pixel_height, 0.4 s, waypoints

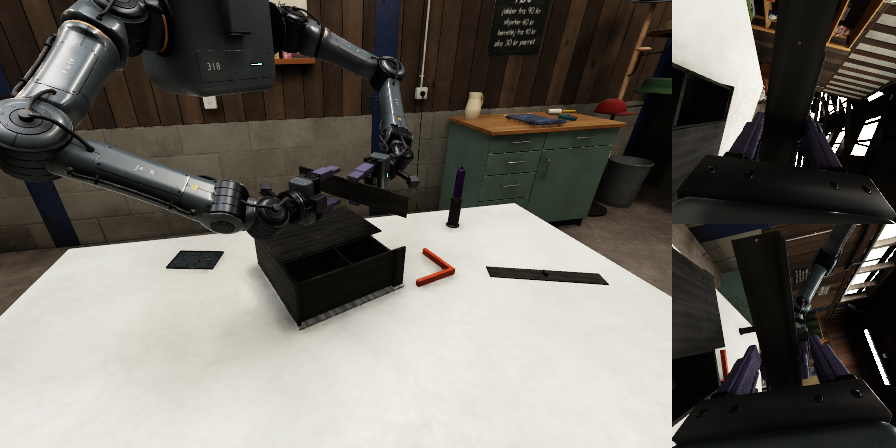R -13 277 725, 60 0 80, 0 -100 0, 68. L 40 285 721, -60 11 -79, -4 -99 -11, 53. Base. Camera 581, -1 46 89, 100 2 0

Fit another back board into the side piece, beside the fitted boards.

R304205288471500522500 L351201263551495500489 B500500500
